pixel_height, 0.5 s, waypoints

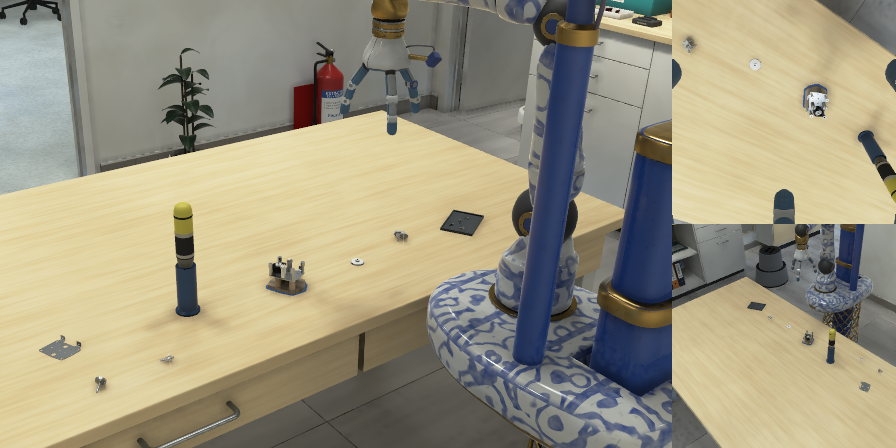R 106 512 1557, 0 100 0, -79 0 -61, 142, tips 0 -80 147, 69 40 148, -69 40 148. Base. Camera 884, 1 43 90, 100 -3 0

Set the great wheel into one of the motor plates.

R375150285500500500414t500534502i459476501m541476501
